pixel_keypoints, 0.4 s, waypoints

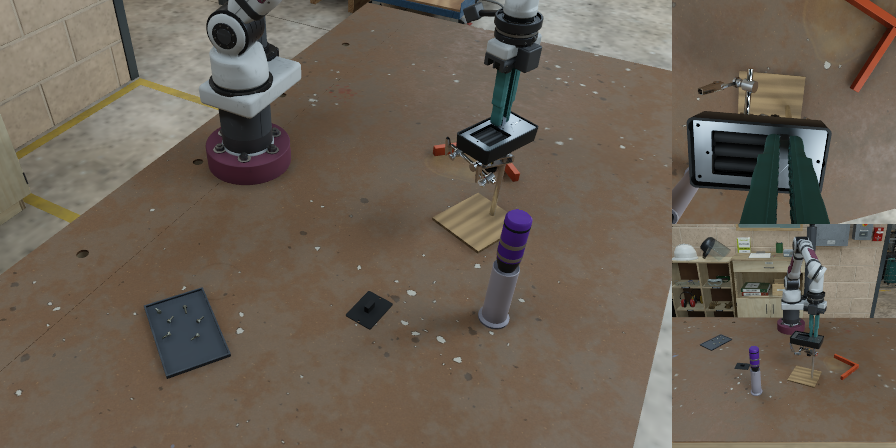R 271 -178 1051, 1 75 66, 80 -41 45, 7. Camera 767, 1 -75 -66

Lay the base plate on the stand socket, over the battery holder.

R675239503658344504666337501
